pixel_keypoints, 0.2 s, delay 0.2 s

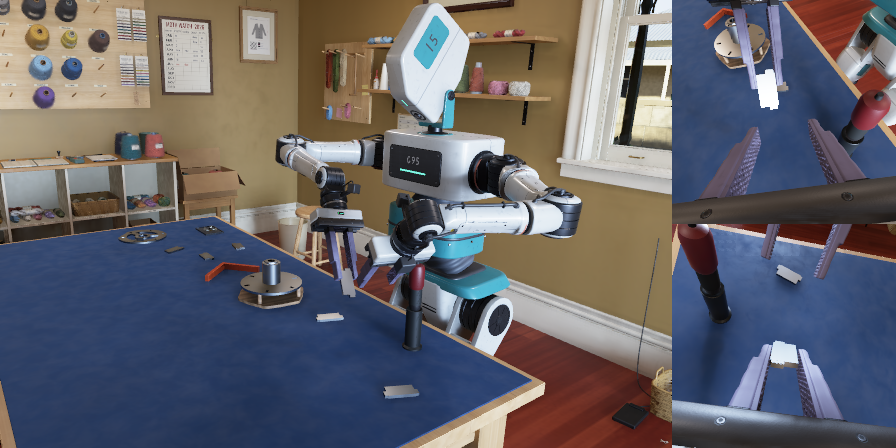R 23 123 1310, 15 93 -33, -87 -4 -49, 33. L 90 122 1199, -27 50 82, 93 -7 35, 62. Base. Camera 622, 3 -97 -26

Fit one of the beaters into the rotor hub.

R479486531484556550472554545 L561538490558573491524579490
